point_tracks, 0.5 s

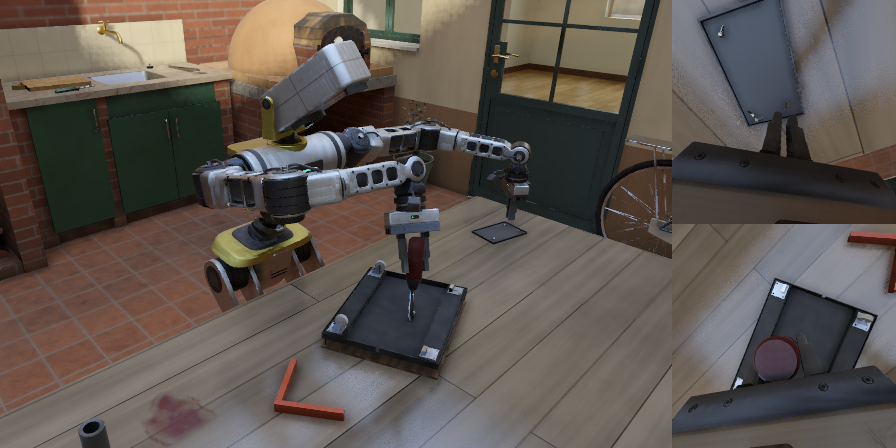R 171 92 1152, 8 100 0, -98 8 -18, 35. L 562 -28 1714, 0 90 43, -5 -43 90, 8. Base. Camera 748, 1 -90 -43
0: (409.9, 210.1, 1.152)
1: (426.2, 264.2, 1.157)
2: (402.1, 266.5, 1.147)
10: (514.8, 179.3, 1.663)
11: (508.0, 212.5, 1.727)
12: (511.1, 216.2, 1.701)
base: (0.000, 0.000, 0.000)

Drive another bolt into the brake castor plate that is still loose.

0: (408.7, 214.4, 1.157)
1: (423.2, 268.5, 1.160)
2: (403.5, 270.5, 1.153)
10: (504.3, 183.9, 1.668)
11: (506.9, 215.4, 1.733)
12: (510.3, 219.2, 1.707)
